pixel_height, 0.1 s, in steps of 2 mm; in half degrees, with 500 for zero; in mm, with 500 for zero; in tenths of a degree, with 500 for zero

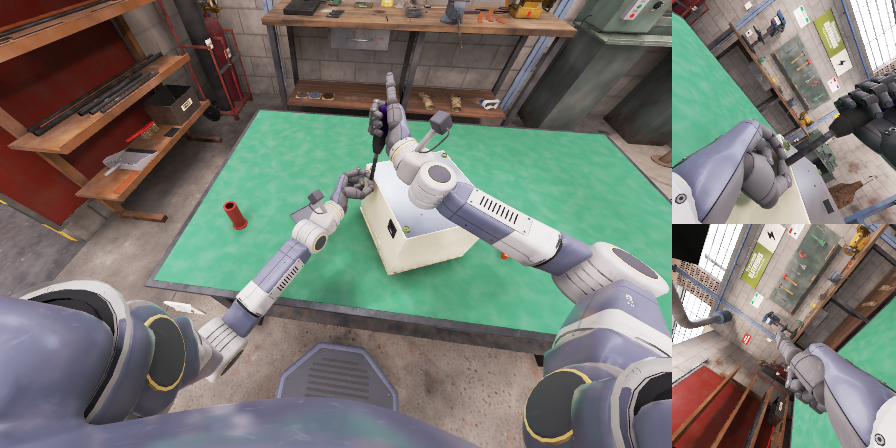R 49 249 489, -87 -12 47, 48 -7 87, 0, tips 65 95 80, 22 34 65, 6 31 59, -11 27 52, -28 41 71. L 104 427 453, 96 -10 26, 26 -1 -97, 0, tips 16 -41 105, 19 -53 108, 7 -44 65, -10 -42 58, -21 -41 53. Base. Camera 1378, 0 82 58, 100 0 0

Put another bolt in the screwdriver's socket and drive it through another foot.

R359105565501500500500t499500500i500500498m500502499r500501499l500500499 L374178476500500500500t501497499i500503498m500500500l500500501 B500500500
